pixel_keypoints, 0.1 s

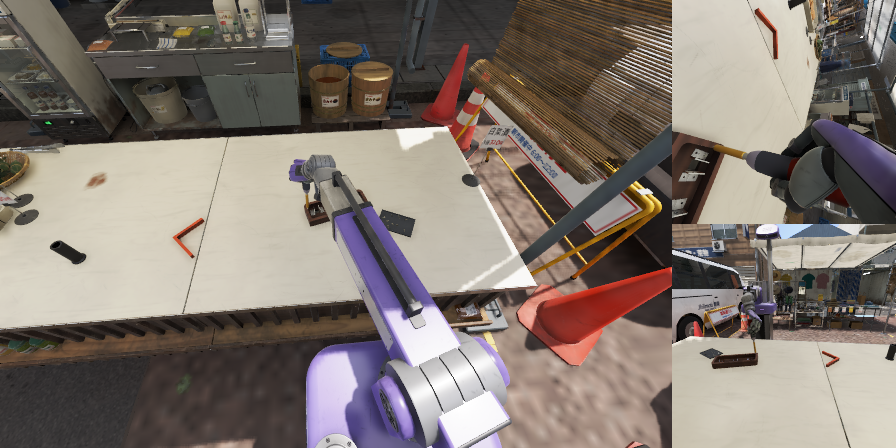R -111 -164 971, 21 0 98, -97 -12 20, 13, tips 15 32 121, 21 63 123, 4 59 121, -12 57 120, -27 58 108. Base. Head -5 54. Camera 1653, 0 -59 -81

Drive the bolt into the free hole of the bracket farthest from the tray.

R462431510476435510470435507t503514495i500491498m500501500l500500500 B500500500
